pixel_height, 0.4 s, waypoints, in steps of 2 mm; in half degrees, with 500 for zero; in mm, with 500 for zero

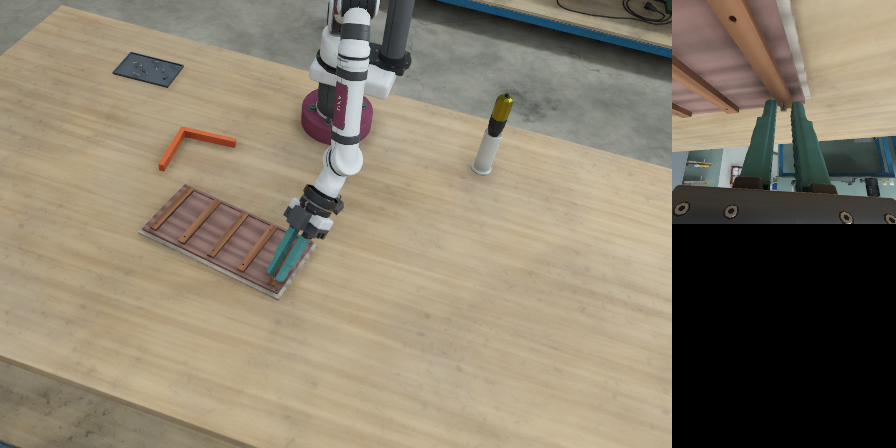R -23 984 741, -44 75 -50, 71 -5 -70, 14. Camera 1781, 7 75 66, 100 -9 0

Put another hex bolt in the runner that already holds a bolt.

R280229436511499489497
